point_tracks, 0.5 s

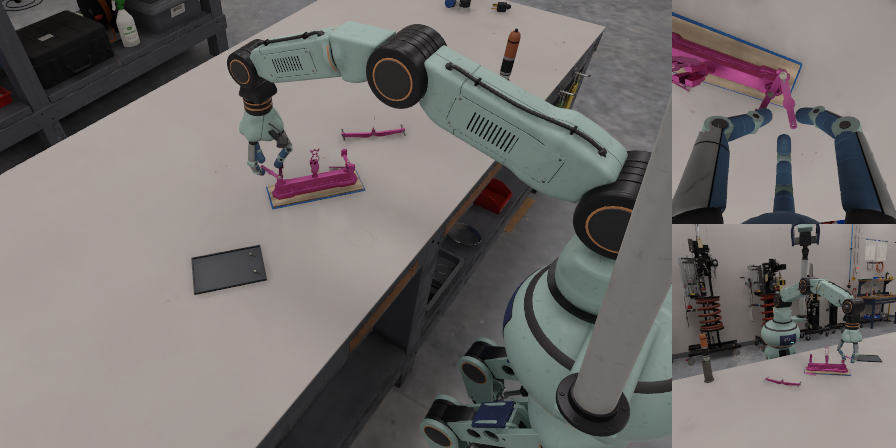R -160 -140 1167, 1 68 73, -100 8 -6, 32, tips 0 -24 146, 21 12 147, -20 12 146. Base. Camera 836, -1 -69 -73
0: (259.4, 118.9, 1.079)
1: (276.8, 161.5, 1.168)
2: (254.3, 163.0, 1.165)
3: (0.000, -0.024, 0.146)
4: (0.021, 0.012, 0.147)
5: (-0.020, 0.012, 0.146)
base: (0.000, 0.000, 0.000)

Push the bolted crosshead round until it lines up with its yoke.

0: (259.9, 118.6, 1.080)
1: (277.4, 161.3, 1.169)
2: (254.6, 162.7, 1.166)
3: (0.000, -0.026, 0.147)
4: (0.021, 0.012, 0.146)
5: (-0.021, 0.012, 0.146)
